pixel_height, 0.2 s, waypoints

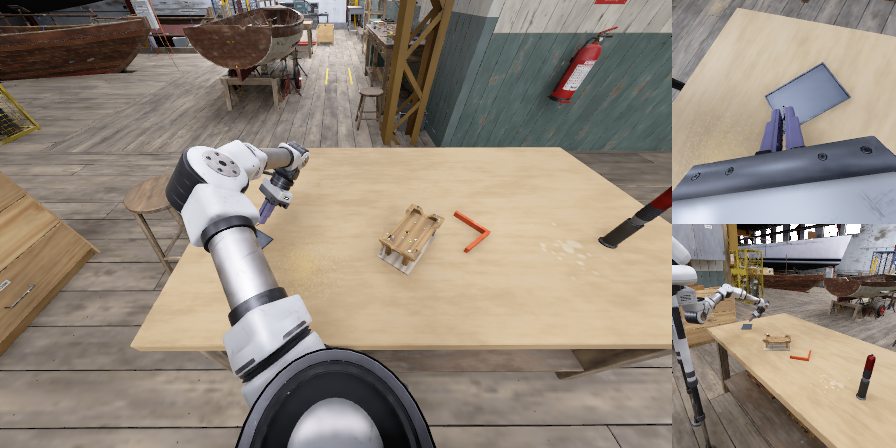R -235 498 502, -52 72 -46, -62 6 78, 6. Base. Head 0 46. Camera 588, 0 72 69, 100 0 0

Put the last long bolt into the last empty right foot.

R291208123512504472494 B500500500
